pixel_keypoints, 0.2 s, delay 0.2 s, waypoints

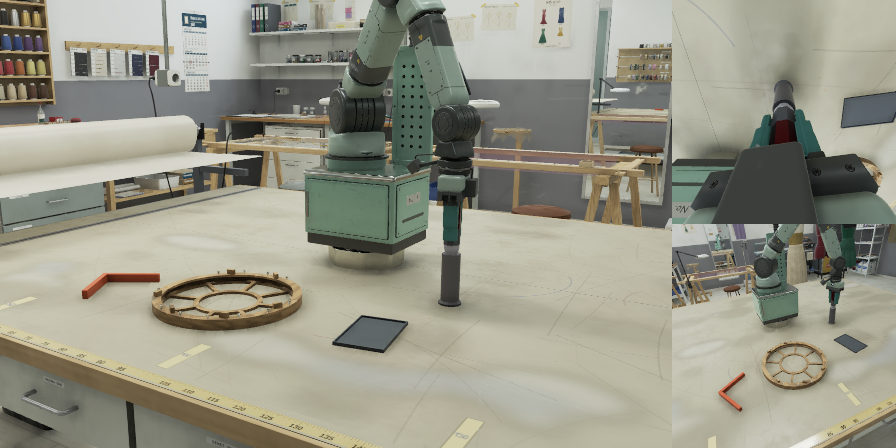R 238 18 1373, 0 98 22, -34 20 -92, 32. Camera 465, 0 -98 -22

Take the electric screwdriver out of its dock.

R616418499616503488614506509
